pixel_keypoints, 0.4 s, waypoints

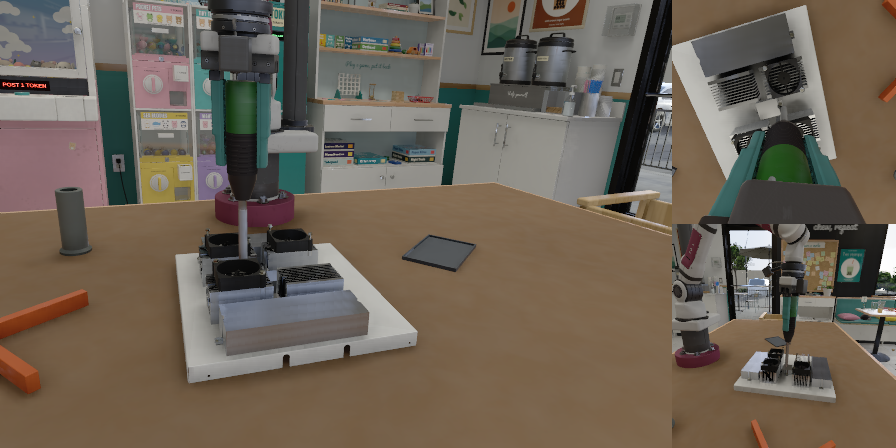R -114 -82 562, -6 94 33, -100 -6 -2, 37. Camera 298, 5 -95 -30

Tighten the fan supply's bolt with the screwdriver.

R406265528425419519387416521
